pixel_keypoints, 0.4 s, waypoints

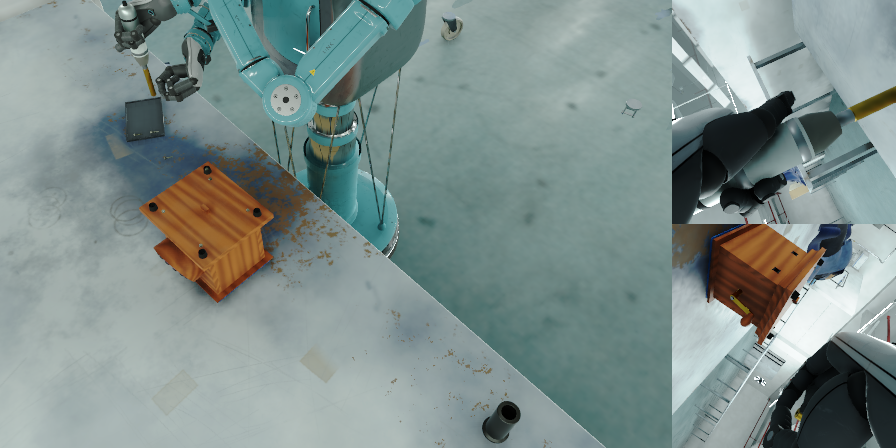R -383 -280 1221, -82 54 -17, 55 67 -50, 0, tips 18 40 106, 19 51 107, 7 44 68. L -397 -312 1051, -30 92 -24, 95 28 -15, 0, tips 66 -95 79, 21 -30 74, 5 -29 61. Base. Camera 1042, 1 -59 -80

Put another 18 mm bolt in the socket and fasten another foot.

R374267509326304509329312509t500501499i500499499m500500500 L311168499292250500282247500t499500500i501500492m501495496 B500500500
